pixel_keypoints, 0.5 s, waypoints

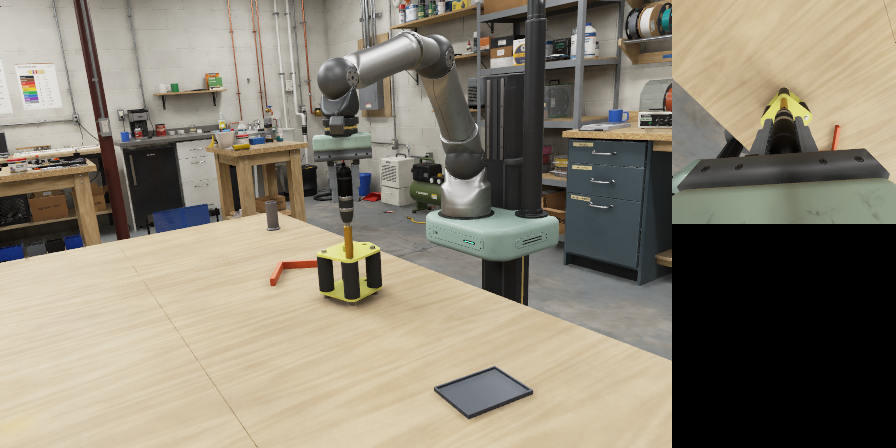R 19 -56 1000, 7 97 25, -100 7 1, 30. Base. Camera 426, -7 -97 -24

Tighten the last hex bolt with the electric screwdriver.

R503354504513445504502446504 B500500500
